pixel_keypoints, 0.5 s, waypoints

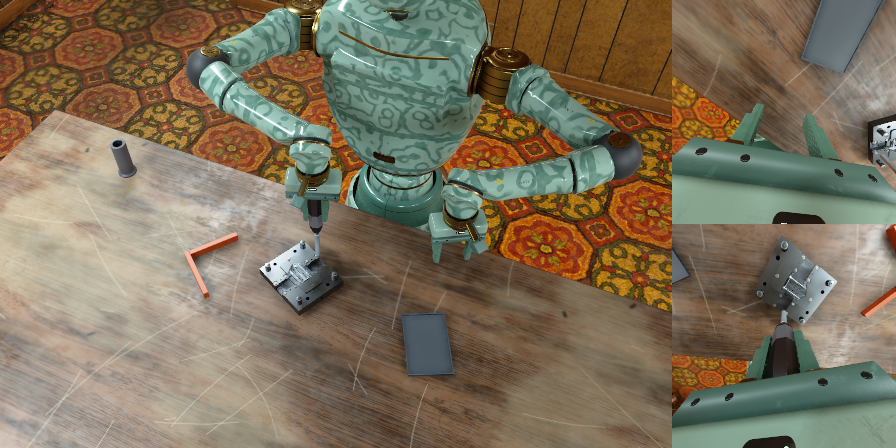R -44 -20 1437, 2 63 77, -100 -5 7, 29. L 247 66 1436, 1 63 77, -99 9 -6, 56. Base. Camera 1279, -2 -63 -77

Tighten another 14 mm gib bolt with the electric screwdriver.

R474425501486483502467481501 L621491500 B500500500
